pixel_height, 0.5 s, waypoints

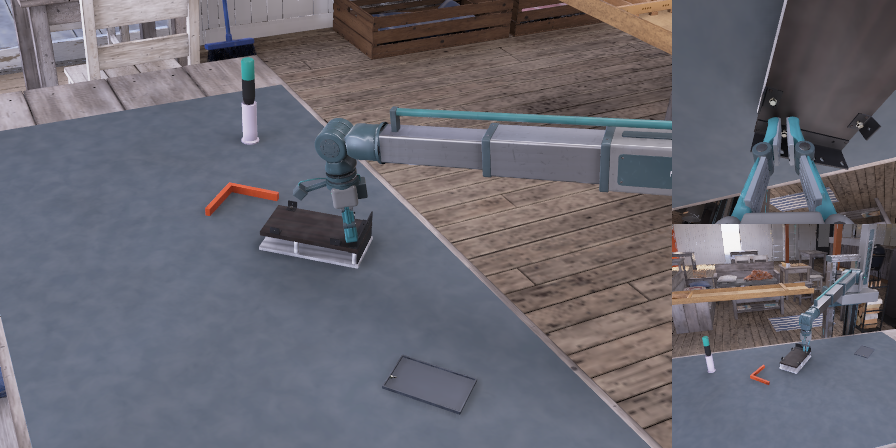R 54 1032 1591, 16 99 1, -5 0 100, 6. Base. Camera 1097, 1 54 84, 100 -2 0

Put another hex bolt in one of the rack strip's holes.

R350232065500500500508 B500499500
